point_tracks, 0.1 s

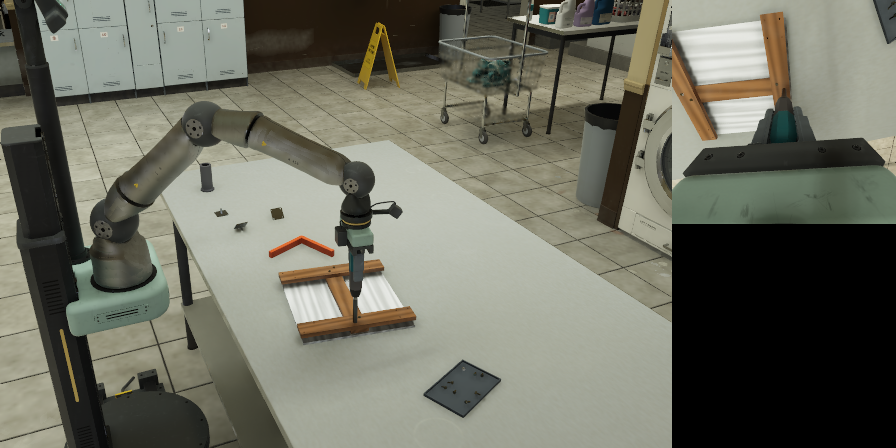R 45 107 1456, 1 89 45, 24 43 -87, 27. Base. Camera 919, 0 -89 -45
0: (355.3, 222.9, 1.403)
1: (352.1, 265.7, 1.477)
2: (357.8, 276.0, 1.436)
base: (0.000, 0.000, 0.000)

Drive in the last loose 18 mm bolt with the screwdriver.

0: (352.7, 219.6, 1.422)
1: (352.5, 267.0, 1.476)
2: (355.0, 270.9, 1.457)
